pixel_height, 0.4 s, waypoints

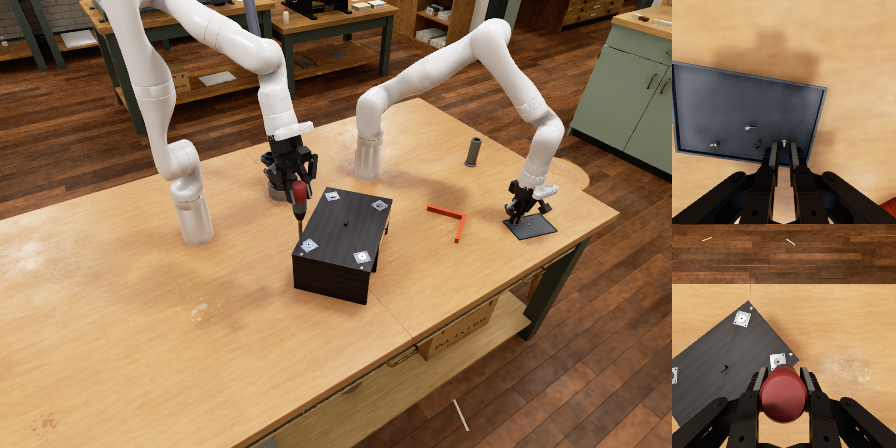R -76 618 810, 23 91 -34, -84 1 -55, 35. L 614 904 1066, 0 100 0, -89 0 -45, 11. Camera 932, 1 66 75, 100 -2 0

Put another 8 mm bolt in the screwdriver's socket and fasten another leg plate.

R297193309501500500491 L515217027500500500490
